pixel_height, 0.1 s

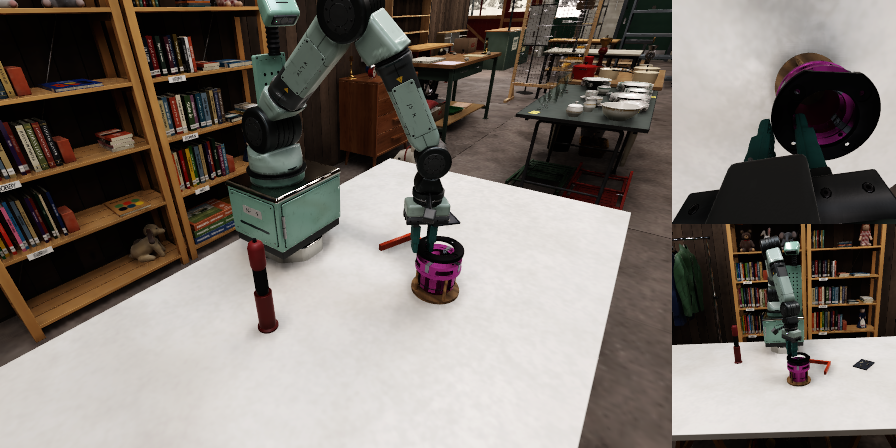R 197 493 745, 0 100 1, 100 0 1, 26. Camera 628, -1 50 87, 100 3 0

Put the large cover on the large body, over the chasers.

R421248125501501499474
